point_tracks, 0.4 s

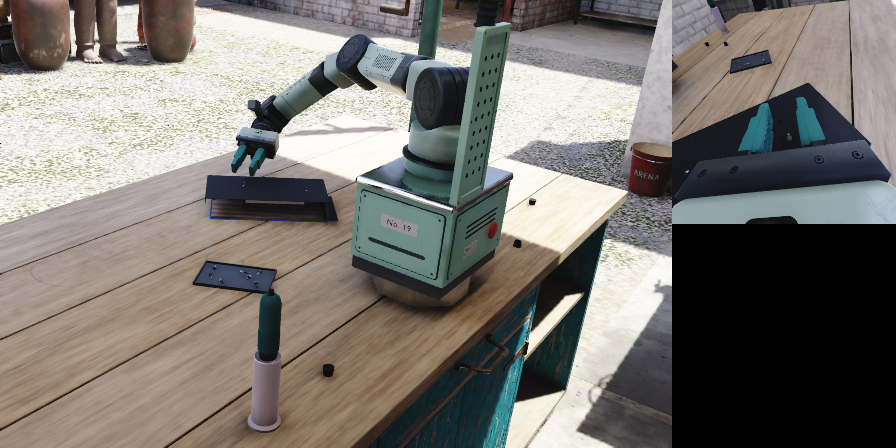R -217 -134 1786, -27 67 -70, -96 -19 19, 33. Camera 1478, 8 -91 -40
0: (260.0, 136.3, 1.870)
1: (253.5, 168.1, 1.781)
2: (232.4, 164.1, 1.791)

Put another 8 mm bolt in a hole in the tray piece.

0: (246.1, 127.3, 1.826)
1: (252.4, 166.6, 1.757)
2: (225.7, 164.0, 1.755)
